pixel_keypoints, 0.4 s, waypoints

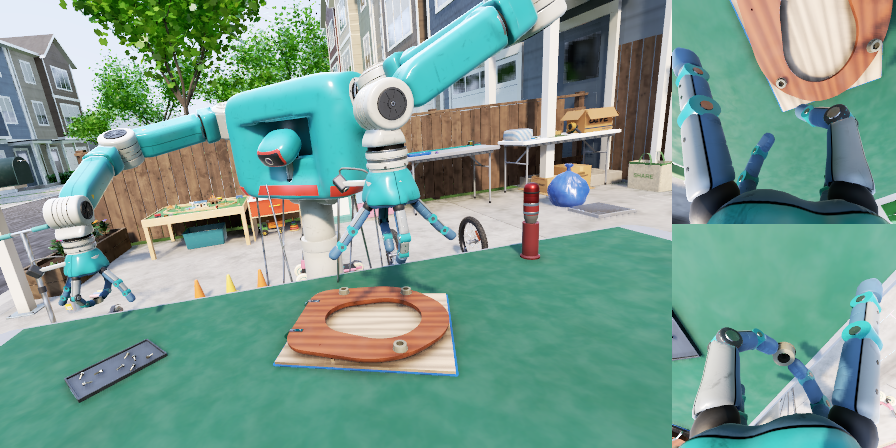R -549 180 814, 12 96 25, 9 -26 96, 20, tips 0 -18 112, 89 0 115, 0 16 111, -83 0 118. L 91 41 546, 13 96 26, -17 -24 96, 37, tips 0 26 123, 95 0 110, 0 -25 123, -93 0 112. Base. Camera 382, -12 -96 -25

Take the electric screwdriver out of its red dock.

R248547453261628463267619446t500504498i500500500m500494497r500500500 L577417522574522523592538518t500500500i502500498m500500500r497500497 B492494574
